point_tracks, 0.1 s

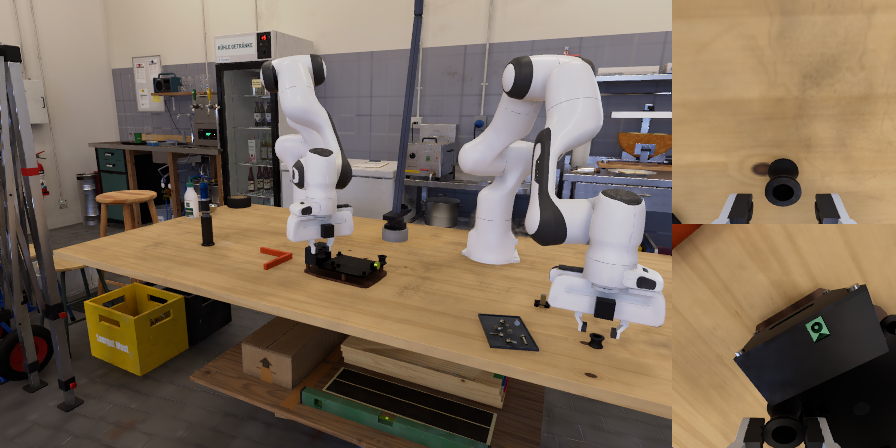R -44 71 1255, -1 97 25, 89 -10 45, 27. L 545 217 888, 0 97 25, 87 12 -47, 44. Camera 1229, 0 -97 -25
0: (320.1, 207.2, 1.225)
1: (312.8, 248.4, 1.244)
2: (327.2, 246.3, 1.265)
10: (607.3, 273.4, 0.858)
11: (616.1, 331.5, 0.873)
12: (580.2, 324.1, 0.903)

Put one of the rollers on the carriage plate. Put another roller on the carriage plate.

0: (319.6, 211.5, 1.231)
1: (316.5, 251.8, 1.256)
2: (322.6, 250.9, 1.265)
10: (606.2, 278.8, 0.861)
11: (614.9, 336.5, 0.876)
12: (579.3, 329.0, 0.907)
